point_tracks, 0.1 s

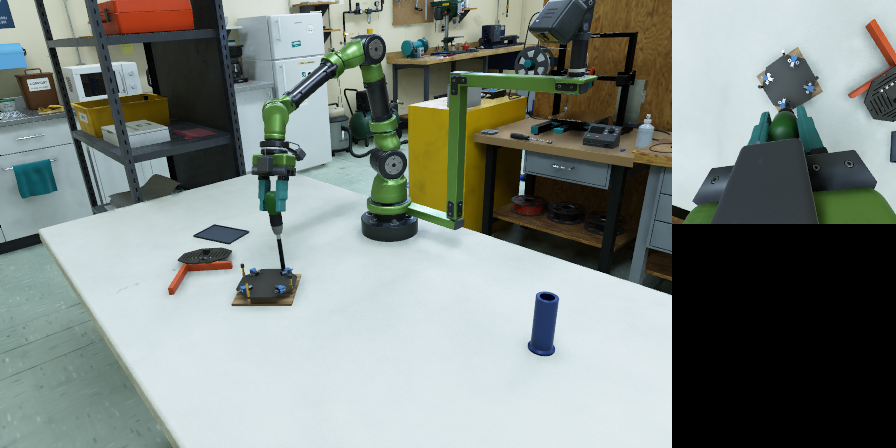R -151 -42 1151, -4 100 5, -88 -5 46, 36. Camera 590, -6 -92 -38
0: (273.2, 154.7, 1.145)
1: (281.4, 205.8, 1.138)
2: (262.1, 204.9, 1.164)

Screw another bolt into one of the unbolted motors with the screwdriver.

0: (273.0, 156.3, 1.145)
1: (275.3, 207.1, 1.147)
2: (268.4, 206.7, 1.157)
